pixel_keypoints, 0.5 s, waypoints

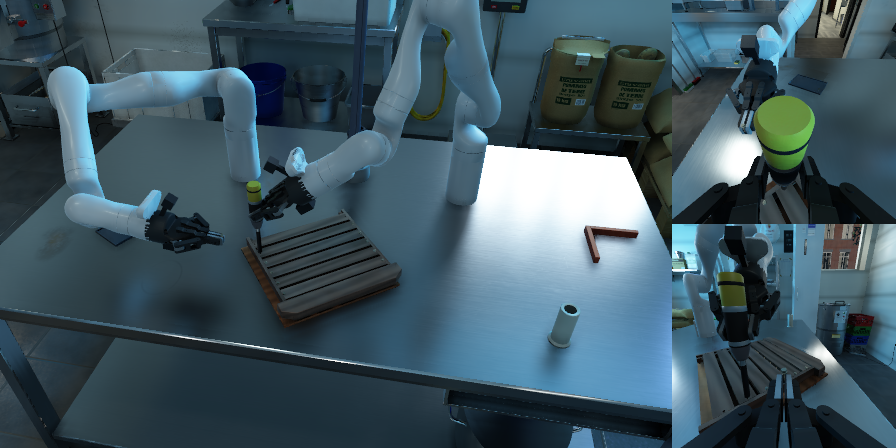R -282 32 1247, 98 20 -8, -19 61 -77, 2. L -174 -34 1258, -81 39 43, 13 -60 79, 31. Camera 914, 0 -79 -61

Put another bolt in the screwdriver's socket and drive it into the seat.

R328504500378516498376523502 L465447503426476494424483514
